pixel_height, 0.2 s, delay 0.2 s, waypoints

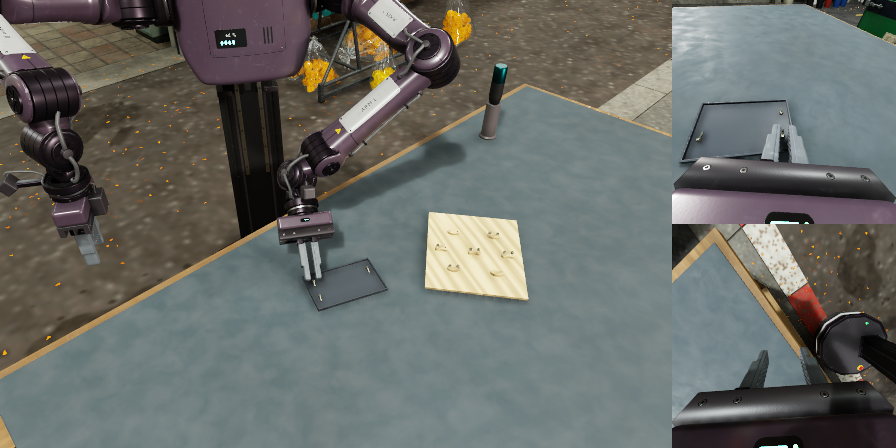R -426 617 686, 0 100 0, -23 0 97, 44. L -52 750 754, 16 58 -80, -98 0 -20, 10. Base. Camera 772, 0 64 77, 100 1 0

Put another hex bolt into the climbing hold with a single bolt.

R093247156500500500500 L313274021 B500500499
